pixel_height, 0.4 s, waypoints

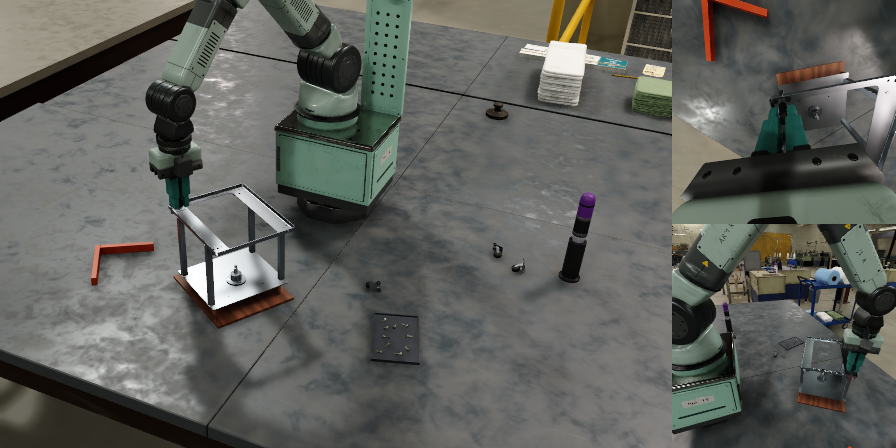R -294 819 1394, 0 100 0, 82 0 58, 11. Camera 1026, 2 53 85, 100 -4 0

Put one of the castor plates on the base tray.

R178201203500500500489
